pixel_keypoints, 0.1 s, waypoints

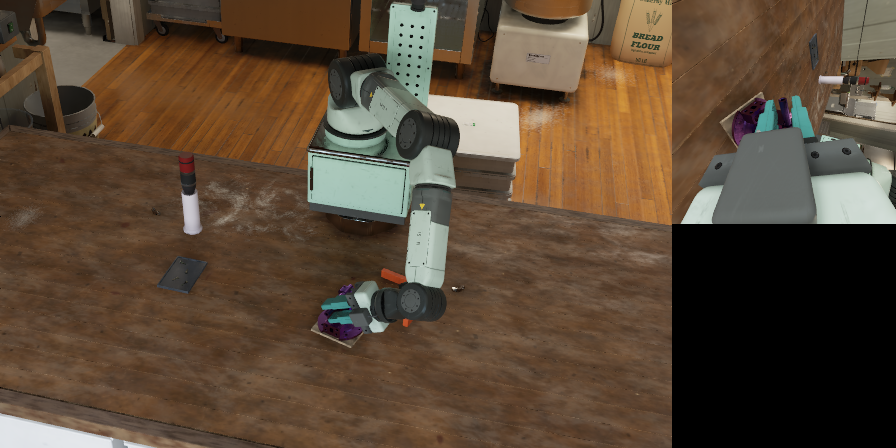R -7 180 1665, -76 14 63, -41 -85 -31, 23. Camera 1228, 3 -80 -59

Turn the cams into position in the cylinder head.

R541621499498633497493621502
